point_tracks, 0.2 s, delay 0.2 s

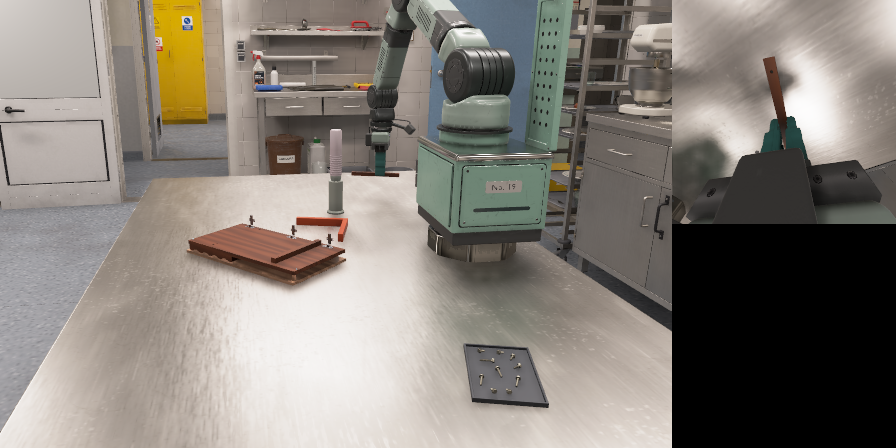R 135 -161 1802, 0 96 29, 15 -29 95, 10. Camera 443, 0 -96 -29
0: (380.3, 130.7, 1.767)
1: (378.9, 171.2, 1.788)
2: (379.7, 169.1, 1.817)

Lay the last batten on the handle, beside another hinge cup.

0: (350.7, 118.9, 1.750)
1: (350.3, 159.6, 1.776)
2: (350.2, 158.4, 1.795)
